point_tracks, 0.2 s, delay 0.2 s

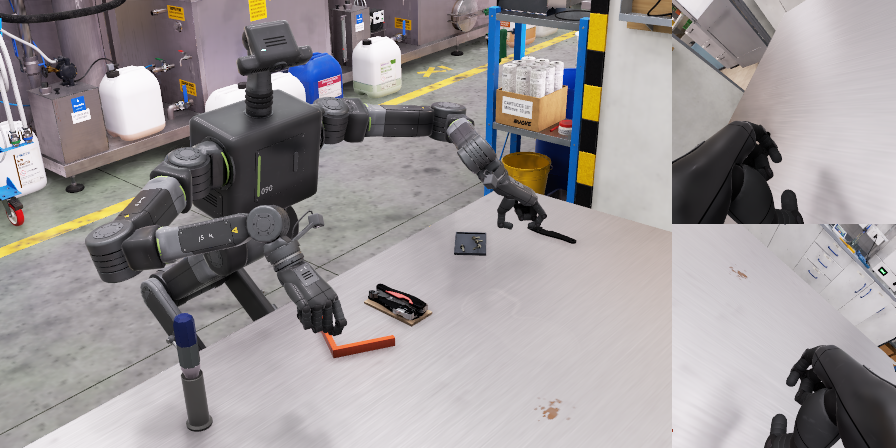R -27 198 1526, 6 90 43, 71 27 -65, 21, tips 17 22 107, 16 73 108, 7 44 74, -10 40 66, -21 39 59. L 445 13 2000, 6 89 45, -100 4 6, 20, tips 17 -22 107, 17 -72 108, 6 -43 74, -10 -40 66, -21 -39 59. Base. Camera 973, -5 -90 -44
0: (315.8, 273.5, 1.473)
1: (312.5, 326.3, 1.539)
2: (328.0, 334.3, 1.512)
3: (0.017, 0.022, 0.107)
4: (0.016, 0.073, 0.108)
5: (0.007, 0.044, 0.074)
6: (-0.010, 0.040, 0.066)
7: (-0.021, 0.039, 0.059)
10: (521.0, 183.2, 1.946)
11: (510.6, 228.8, 2.002)
12: (527.5, 228.2, 1.999)
13: (0.017, -0.022, 0.107)
14: (0.017, -0.072, 0.108)
15: (0.006, -0.043, 0.074)
16: (-0.010, -0.040, 0.066)
17: (-0.021, -0.039, 0.059)
base: (0.000, 0.000, 0.000)

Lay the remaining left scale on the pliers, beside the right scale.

0: (315.8, 273.4, 1.473)
1: (312.5, 326.3, 1.539)
2: (327.9, 334.2, 1.512)
4: (0.016, 0.072, 0.108)
7: (-0.021, 0.040, 0.059)
10: (536.2, 181.8, 1.980)
11: (526.4, 228.0, 2.029)
12: (541.3, 225.1, 2.038)
14: (0.016, -0.072, 0.108)
